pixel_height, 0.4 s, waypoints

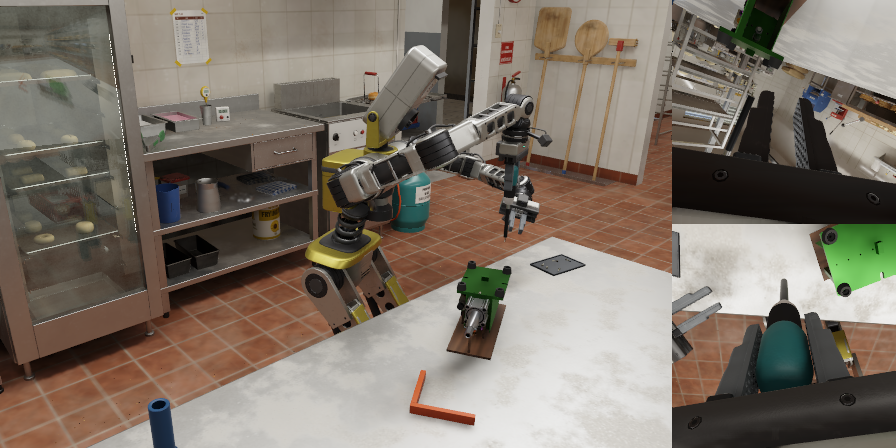R 469 465 1526, 0 100 0, -54 0 -84, 35. L 532 636 1635, -32 34 -89, 94 21 -26, 18. Base. Camera 798, 0 35 94, 100 1 0

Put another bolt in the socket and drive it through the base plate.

R505193327500508501490 L532230134563474518492 B500500500
